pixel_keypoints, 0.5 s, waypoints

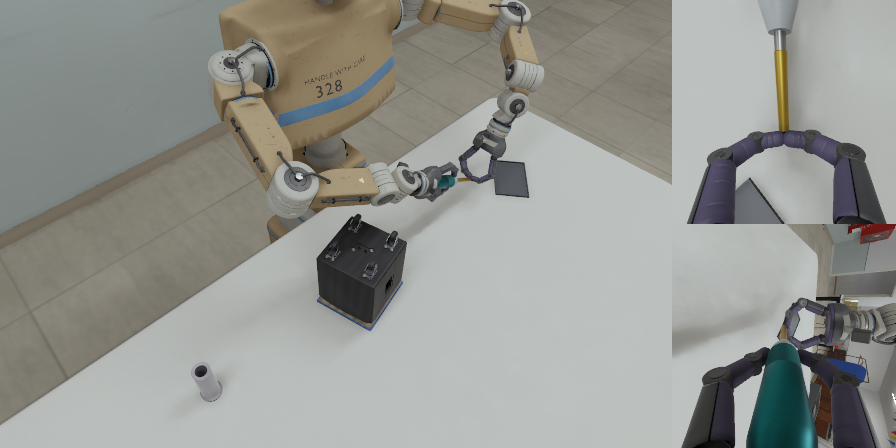R 298 -113 1285, 66 -10 74, 41 -78 -47, 25, tips 0 -22 146, 0 20 146. L 380 -124 1383, -36 82 44, -67 -56 49, 0, tips 0 7 130, 0 -6 131. Base. Camera 1038, -2 -65 -76

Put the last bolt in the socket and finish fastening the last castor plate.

R587437500608442497615427502t500527488i500463479 L653377499627430502637438497t500509500i500489500 B500501500
